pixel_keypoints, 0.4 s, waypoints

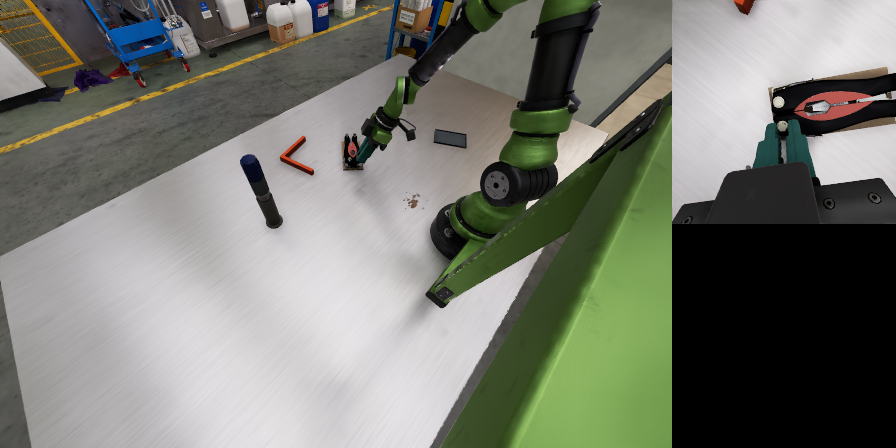R 82 -214 714, -40 52 76, -4 -84 55, 11. Camera 532, 0 -54 -84

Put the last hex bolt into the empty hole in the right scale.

R545351501525406495524392506
